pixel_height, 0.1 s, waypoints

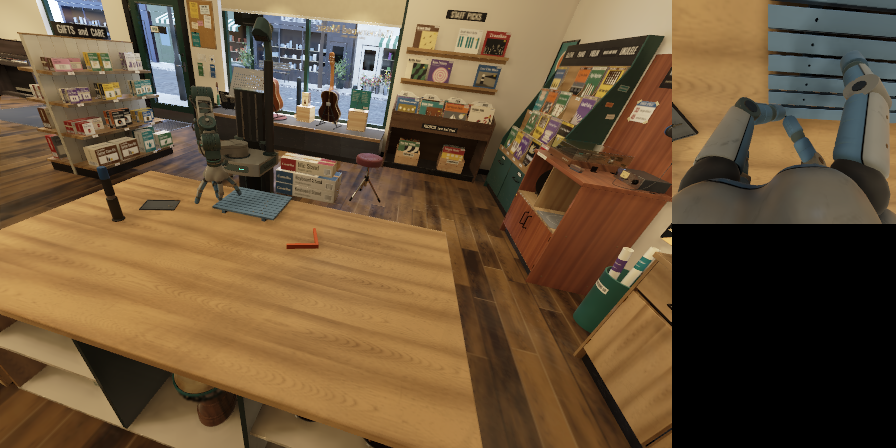R -495 624 1209, 1 100 4, 59 3 -81, 2, tips 0 -10 156, 97 0 155, 0 11 156, -98 0 156. Base. Camera 695, 5 51 86, 99 -10 0

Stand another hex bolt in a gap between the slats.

R235195072498473499498t500506497i500500500m500491495r500500500 B500500500
